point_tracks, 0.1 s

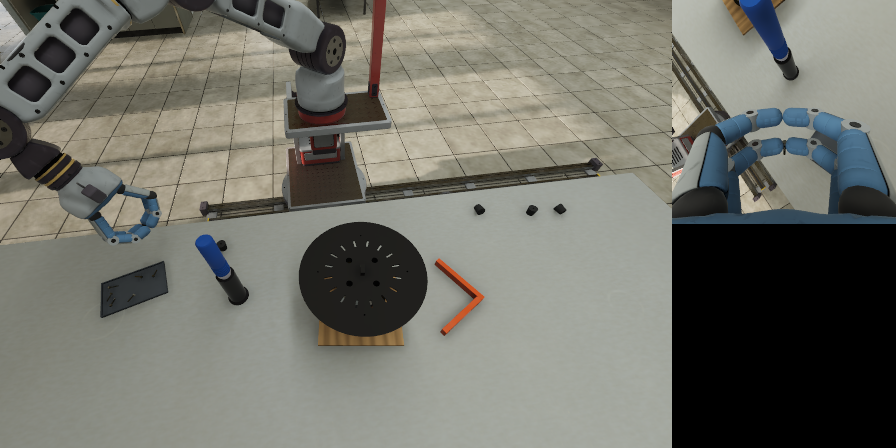R -366 10 599, 48 57 66, -49 81 -34, 0, tips 18 -9 129, 18 7 129, -18 9 130, -18 -9 129. Base. Camera 672, -3 -62 -78
0: (86.3, 188.6, 0.519)
1: (152.4, 224.0, 0.602)
2: (145.3, 232.2, 0.595)
3: (0.018, -0.009, 0.129)
4: (0.018, 0.007, 0.129)
5: (-0.018, 0.009, 0.130)
6: (-0.018, -0.009, 0.129)
base: (0.000, 0.000, 0.000)

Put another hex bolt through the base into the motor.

0: (103.2, 180.6, 0.507)
1: (172.0, 214.7, 0.587)
2: (165.7, 223.6, 0.580)
5: (-0.018, 0.008, 0.128)
6: (-0.018, -0.007, 0.128)
